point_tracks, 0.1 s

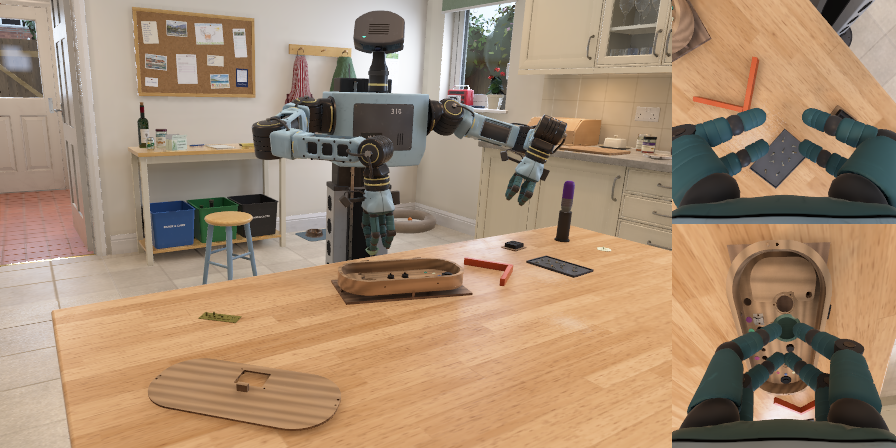R 103 46 1248, 6 96 27, -23 -25 94, 11, tips 18 -10 131, 19 17 131, -19 6 130, -19 -6 130. L 497 -58 1472, -36 88 32, 25 -24 94, 31, tips 19 23 109, 19 -23 109, -19 -23 109, -19 23 109. Base. Camera 1228, 2 -97 -25
0: (376.3, 193.4, 1.216)
1: (380.1, 244.2, 1.233)
2: (376.2, 240.6, 1.262)
3: (0.018, -0.010, 0.131)
4: (0.019, 0.017, 0.131)
5: (-0.019, 0.006, 0.130)
6: (-0.019, -0.006, 0.130)
10: (531.4, 163.5, 1.434)
11: (510.6, 200.7, 1.495)
12: (511.8, 204.2, 1.448)
13: (0.019, 0.023, 0.109)
14: (0.019, -0.023, 0.109)
15: (-0.019, -0.023, 0.109)
16: (-0.019, 0.023, 0.109)
base: (0.000, 0.000, 0.000)

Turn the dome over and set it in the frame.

0: (375.5, 193.6, 1.214)
1: (379.0, 243.9, 1.237)
2: (376.2, 241.6, 1.255)
3: (0.019, -0.006, 0.129)
4: (0.019, 0.011, 0.129)
5: (-0.019, 0.002, 0.128)
6: (-0.019, -0.002, 0.128)
10: (531.5, 163.5, 1.434)
11: (510.7, 200.7, 1.496)
12: (511.9, 204.3, 1.448)
16: (-0.019, 0.024, 0.109)
